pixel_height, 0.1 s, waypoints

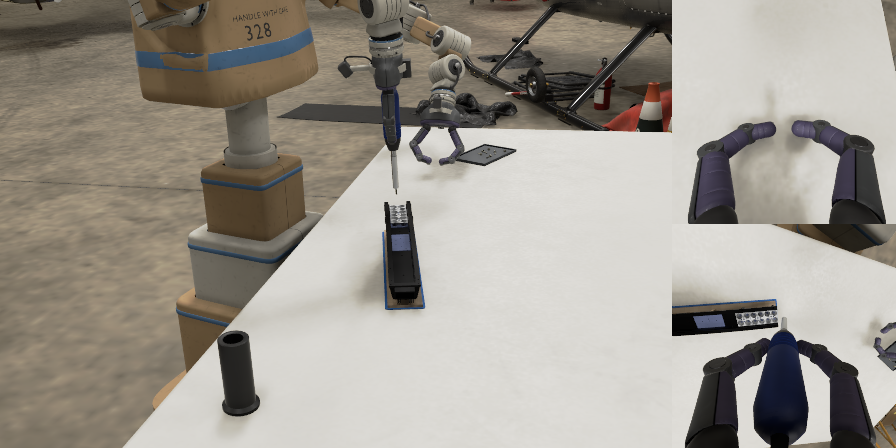R 83 354 1339, 5 99 15, 13 -15 98, 26, tips 0 -22 146, 0 20 146. L 199 525 1662, -19 81 -55, -97 -6 25, 16, tips 0 16 130, 0 -16 131. Base. Camera 558, -2 37 93, 100 6 0

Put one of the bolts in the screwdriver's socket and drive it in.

R396132209486492504485t500516495i500478491 L446158034515497497500t500499499i500500500 B500501500
